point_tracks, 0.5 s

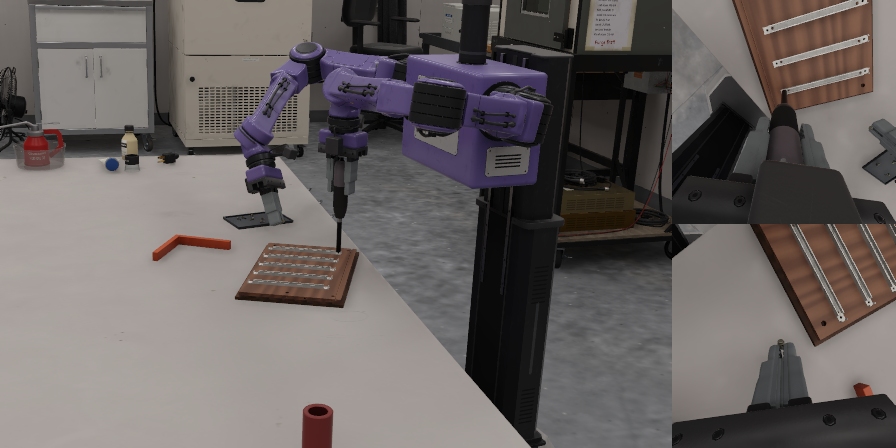R -138 -10 2116, 26 95 -16, -40 -5 -92, 3. L 11 -79 1969, -4 96 29, -84 -18 50, 32. Base. Camera 667, 4 -96 -29
0: (262.2, 169.6, 2.136)
1: (277.3, 218.8, 2.127)
2: (272.8, 218.2, 2.106)
10: (342.5, 130.9, 1.934)
11: (330.0, 184.0, 1.982)
12: (350.5, 188.0, 1.956)
base: (0.000, 0.000, 0.000)

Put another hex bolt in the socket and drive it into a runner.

0: (279.0, 196.7, 2.104)
1: (305.7, 234.8, 2.048)
2: (296.0, 236.2, 2.035)
10: (342.0, 134.6, 1.936)
11: (331.8, 187.9, 1.981)
12: (348.3, 191.1, 1.960)
